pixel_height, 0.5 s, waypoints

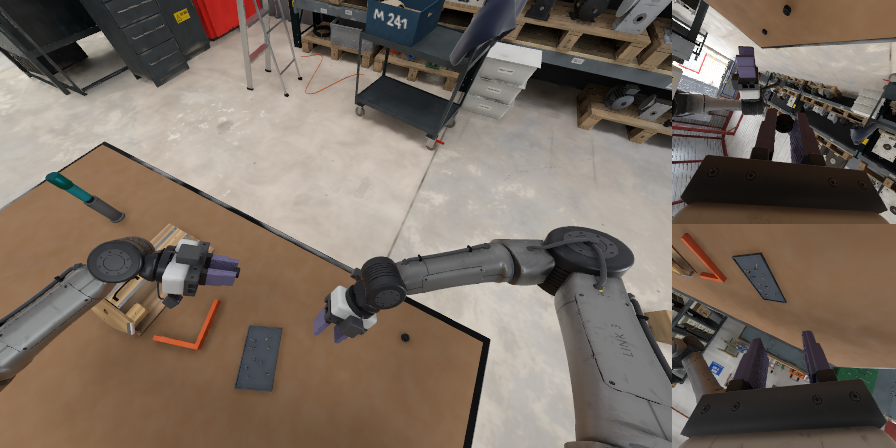R -15 543 48, -59 70 -39, 81 53 -25, 44. L -220 455 147, 89 46 0, -15 29 95, 21. Base. Head 0 60. Camera 709, 0 87 50, 100 0 0

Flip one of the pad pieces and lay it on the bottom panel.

R332324102520520440500 L191273219485489527494 B500500500 E500500
